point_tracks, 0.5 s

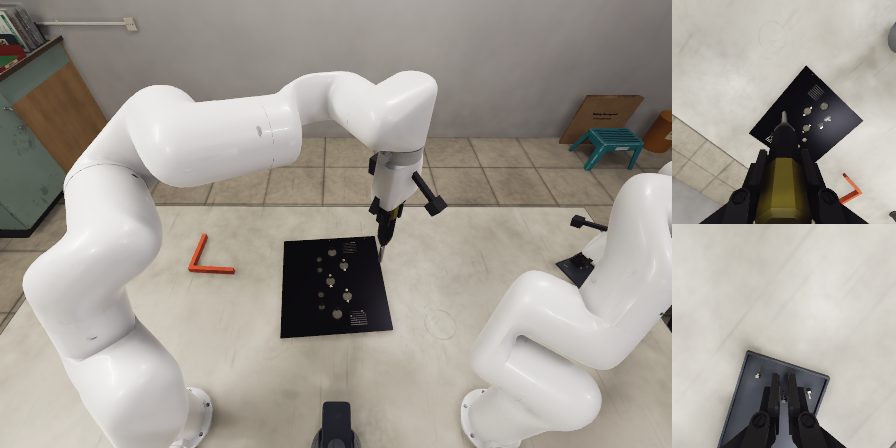R 711 101 936, -16 50 85, 78 -47 42, 8. L 114 -27 683, 0 66 75, -71 53 -46, 33. Camera 806, 0 -66 -75
0: (618.5, 239.1, 0.833)
1: (578.7, 260.5, 0.930)
2: (583.2, 255.5, 0.941)
10: (397.0, 165.1, 0.593)
11: (380.9, 216.8, 0.671)
12: (396.7, 204.1, 0.696)

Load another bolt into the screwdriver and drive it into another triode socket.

0: (617.5, 240.6, 0.836)
1: (577.9, 261.8, 0.933)
2: (582.5, 256.7, 0.945)
10: (397.2, 164.6, 0.592)
11: (386.0, 212.4, 0.678)
12: (392.1, 207.5, 0.687)
